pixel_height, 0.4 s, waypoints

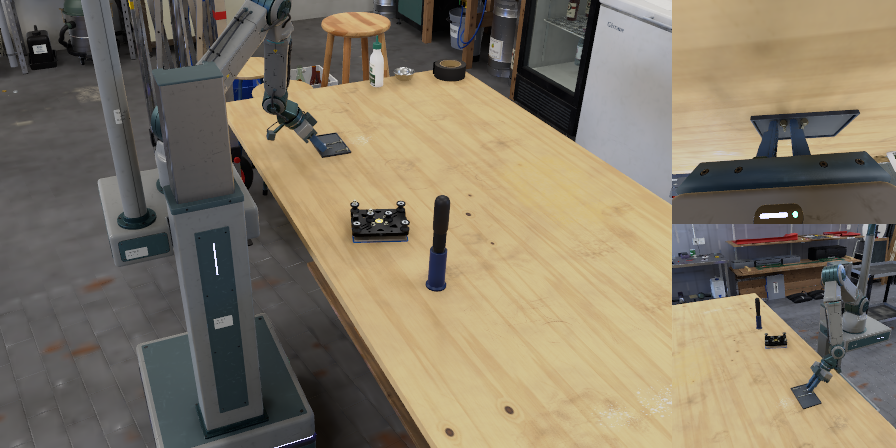R -60 986 2001, 58 79 22, -36 0 93, 17. Base. Camera 1006, -1 54 84, 100 1 0

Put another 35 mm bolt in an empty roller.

R320145019500500500483 B500500500
